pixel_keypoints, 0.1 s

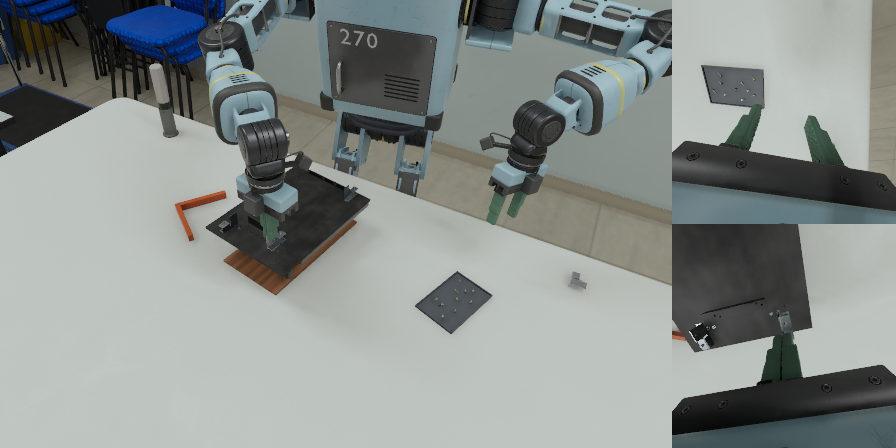R -128 16 958, -3 74 67, 79 42 -44, 0. L 354 -20 1038, -13 81 58, 83 -23 50, 56. Base. Camera 826, 3 -74 -67

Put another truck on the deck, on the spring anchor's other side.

R431451515431519514439525514 L704426497693487504676507499
